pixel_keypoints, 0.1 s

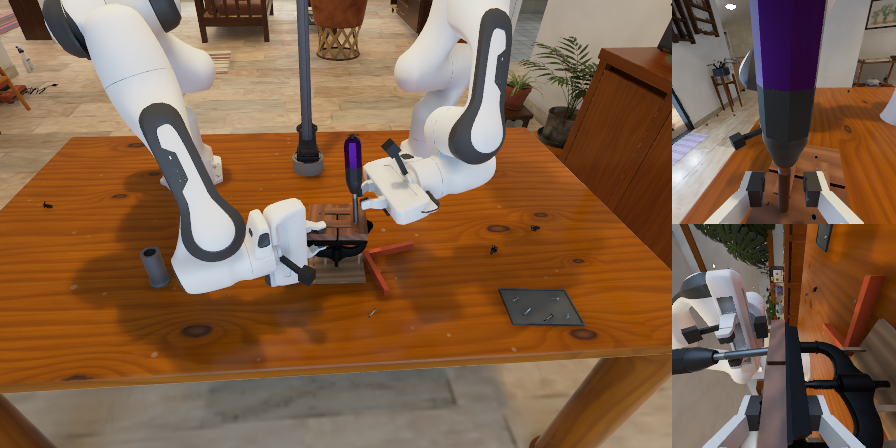R -34 26 822, 91 -25 34, -2 78 63, 34. L 54 -54 800, -95 26 -16, -28 -55 79, 32. Camera 669, 1 -78 -63

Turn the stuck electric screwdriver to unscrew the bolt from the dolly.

R429540501484511514484521488 L583445477524450497529470495
